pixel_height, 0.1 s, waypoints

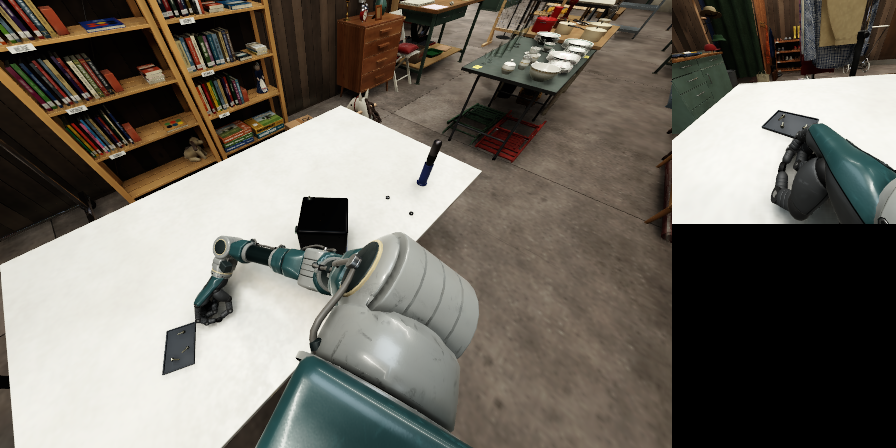R -350 710 181, 29 75 -60, -86 -7 -50, 5, tips 17 31 106, 18 59 108, 6 43 70, -10 41 62, -22 39 57. Base. Head -64 52. Camera 714, 0 79 61, 100 0 0

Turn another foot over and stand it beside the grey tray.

R219320003500500500507t499495500i499506500m500500501r500500500l500500501 B500500500 E502500
